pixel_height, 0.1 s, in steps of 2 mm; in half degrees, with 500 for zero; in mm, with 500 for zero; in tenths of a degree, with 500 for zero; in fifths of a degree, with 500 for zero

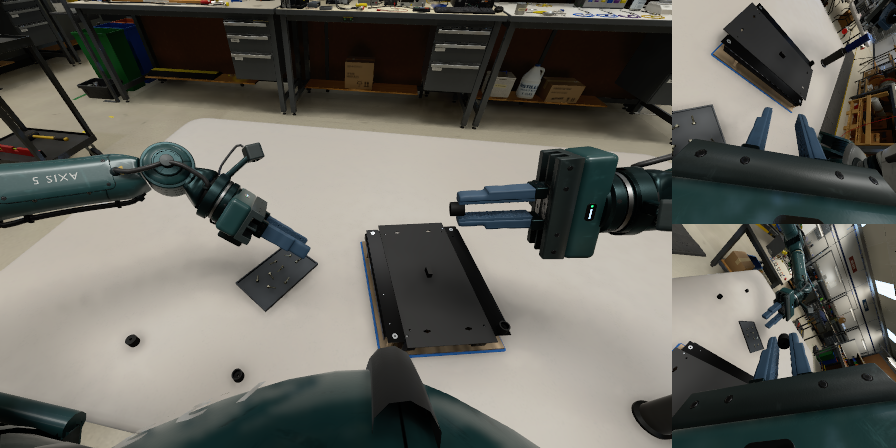R 155 216 241, -96 21 16, -14 -92 36, 16. L -58 335 288, 80 58 -14, 21 -49 -84, 34. Base. Head 10 45. Camera 1256, 0 71 71, 100 0 0

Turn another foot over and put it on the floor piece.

R427201519479505515492 L318235474489497470500
